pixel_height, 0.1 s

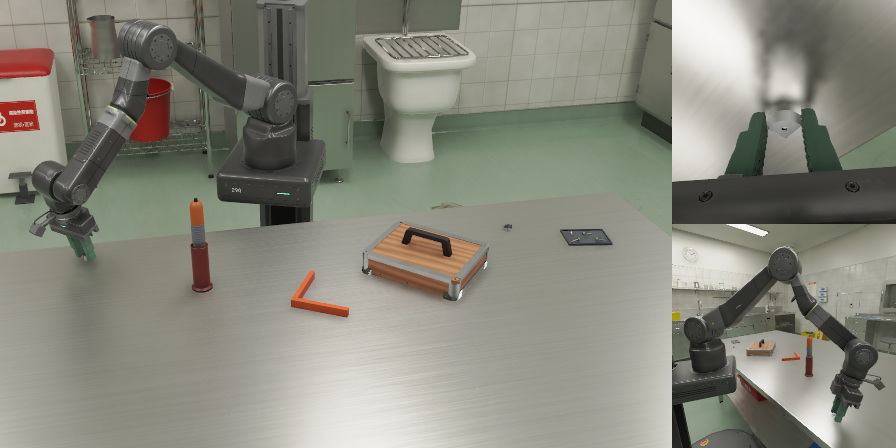R -591 980 1683, 12 97 22, -88 0 48, 27. Base. Camera 1005, 1 47 88, 100 -1 0

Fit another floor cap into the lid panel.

R086248043500499500498 B500500500
